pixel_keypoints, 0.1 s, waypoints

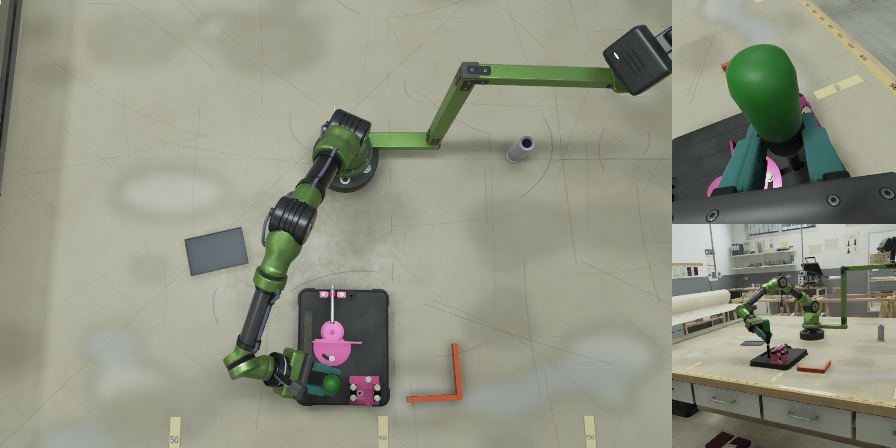R -12 344 1176, 80 31 51, -26 95 -18, 36. Camera 1364, 1 -18 -98

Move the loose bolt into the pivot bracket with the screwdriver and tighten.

R447717505496718503491746506
